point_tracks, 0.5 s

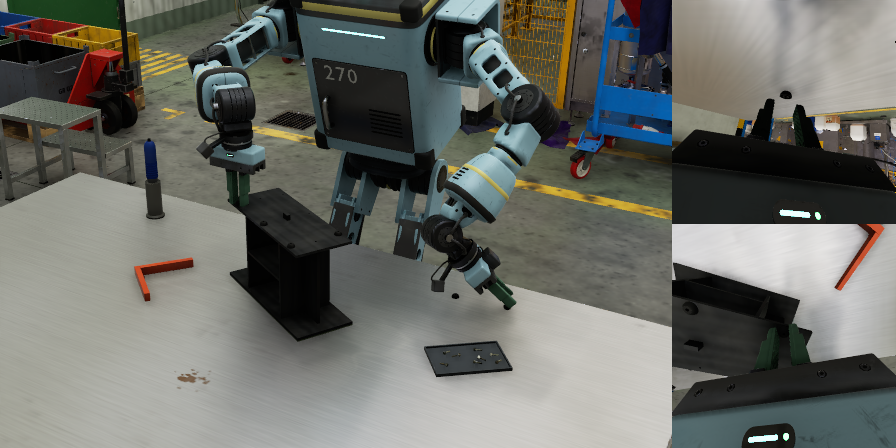R -207 -54 1910, -1 91 42, -87 -22 45, 16. L 361 153 1887, 70 64 31, 0 -43 90, 28. Base. Camera 966, 1 -91 -42
0: (235.8, 144.6, 1.859)
1: (244.8, 199.5, 1.901)
2: (231.1, 196.1, 1.918)
10: (469.1, 260.0, 1.850)
11: (504.6, 290.3, 1.908)
12: (508.6, 301.7, 1.865)
base: (0.000, 0.000, 0.000)

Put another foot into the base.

0: (235.7, 144.5, 1.859)
1: (244.4, 199.3, 1.902)
2: (231.6, 196.1, 1.917)
10: (469.0, 261.5, 1.851)
11: (504.5, 291.8, 1.910)
12: (508.5, 303.2, 1.867)
